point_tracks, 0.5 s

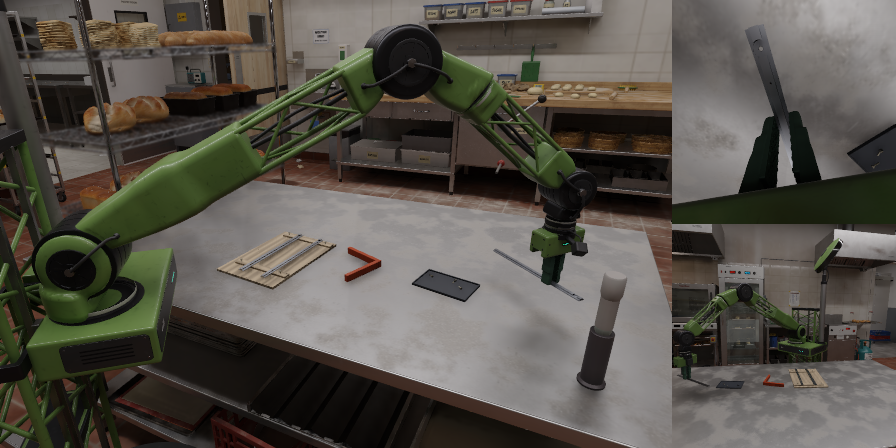R 505 141 1057, 3 93 38, -93 16 -32, 14. Base. Camera 601, -3 -93 -38
0: (556.6, 236.2, 1.012)
1: (554.2, 281.2, 1.062)
2: (543.0, 284.1, 1.051)
base: (0.000, 0.000, 0.000)

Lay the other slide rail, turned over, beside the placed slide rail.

0: (556.7, 236.1, 1.011)
1: (553.1, 281.4, 1.061)
2: (544.1, 283.7, 1.052)
base: (-0.018, 0.016, 0.007)
